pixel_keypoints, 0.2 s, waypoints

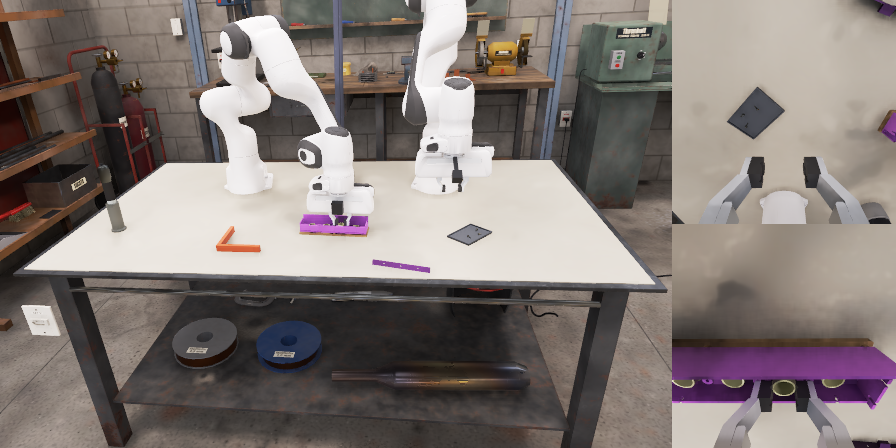R 16 -8 1492, 5 90 43, 98 4 -20, 19. L 318 -101 1341, 5 90 44, -99 0 12, 34. Camera 674, -5 -90 -43

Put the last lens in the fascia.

R502441501501495500507495502 L616381500
